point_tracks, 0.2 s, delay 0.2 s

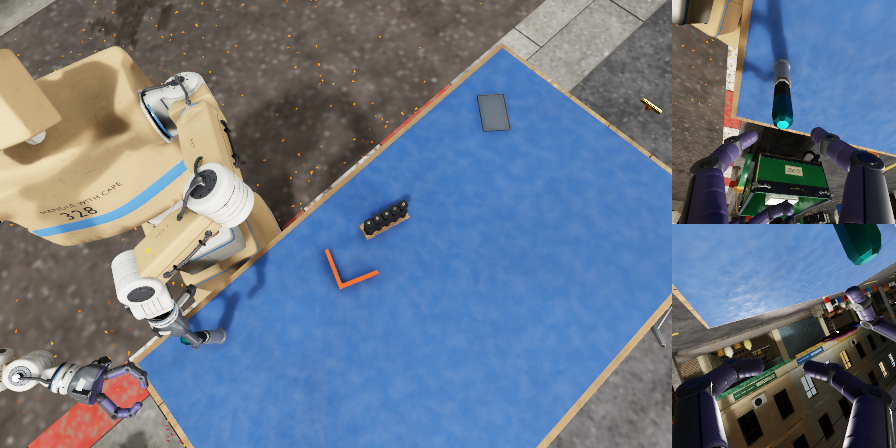R -423 382 784, 93 32 18, 35 -91 -20, 40, tips 0 -29 130, 0 28 131. L -375 275 856, -11 58 80, 90 39 -16, 62, tips 0 39 146, 0 -39 147. Base. Camera 1136, -5 -28 -96
0: (87.3, 382.2, 0.763)
1: (141.1, 406.3, 0.790)
2: (147.8, 384.2, 0.778)
3: (0.000, -0.029, 0.130)
4: (0.000, 0.028, 0.131)
10: (166.5, 318.3, 0.760)
11: (194.3, 344.1, 0.850)
12: (166.2, 329.0, 0.863)
13: (0.000, 0.039, 0.146)
14: (0.000, -0.039, 0.147)
base: (0.000, 0.000, 0.000)

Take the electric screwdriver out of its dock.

0: (87.2, 382.3, 0.763)
1: (141.0, 406.2, 0.790)
2: (147.7, 384.2, 0.778)
4: (0.000, 0.028, 0.130)
10: (176.5, 319.2, 0.808)
11: (202.1, 343.5, 0.898)
12: (175.1, 329.7, 0.911)
